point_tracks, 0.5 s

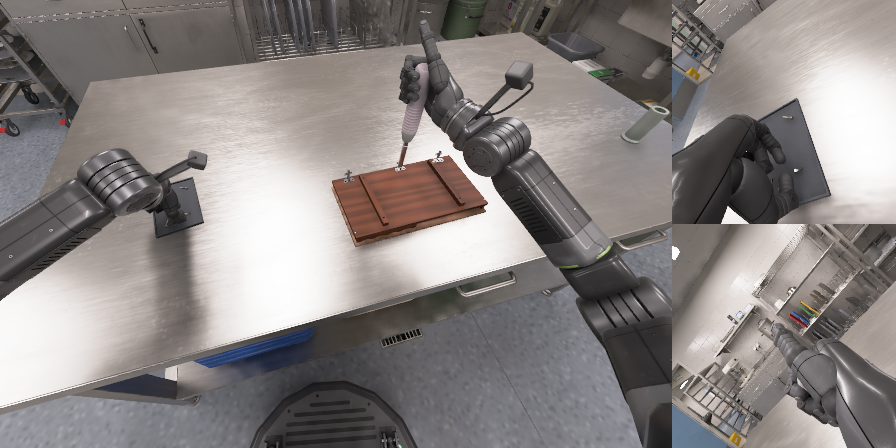R 89 -266 474, -96 -27 9, 29 -85 45, 0, tips 66 95 80, 22 36 70, 5 31 63, -11 29 60, -27 38 71. L -337 -24 593, 2 57 82, 56 67 -48, 3, tips 18 -34 107, 18 -61 108, 6 -43 74, -10 -40 66, -22 -39 59. Base. Camera 489, 1 -58 -82
0: (456.3, 84.4, 0.463)
1: (385.6, 72.1, 0.469)
2: (387.9, 65.2, 0.478)
3: (0.066, 0.095, 0.080)
4: (0.022, 0.036, 0.070)
5: (0.005, 0.031, 0.063)
6: (-0.011, 0.029, 0.060)
7: (-0.027, 0.038, 0.071)
10: (146.3, 172.0, 0.494)
11: (180.4, 215.6, 0.587)
12: (177.3, 208.6, 0.598)
13: (0.018, -0.034, 0.107)
14: (0.018, -0.061, 0.108)
15: (0.006, -0.043, 0.074)
16: (-0.010, -0.040, 0.066)
17: (-0.022, -0.039, 0.059)
base: (0.000, 0.000, 0.000)

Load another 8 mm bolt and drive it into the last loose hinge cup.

0: (454.2, 84.4, 0.468)
1: (384.2, 72.8, 0.476)
2: (386.6, 65.9, 0.484)
3: (0.064, 0.096, 0.080)
4: (0.022, 0.037, 0.064)
5: (0.005, 0.035, 0.056)
6: (-0.012, 0.032, 0.055)
7: (-0.027, 0.039, 0.068)
10: (146.2, 172.1, 0.494)
11: (180.3, 215.6, 0.587)
12: (177.3, 208.7, 0.598)
13: (0.018, -0.035, 0.106)
14: (0.018, -0.060, 0.108)
17: (-0.021, -0.039, 0.059)
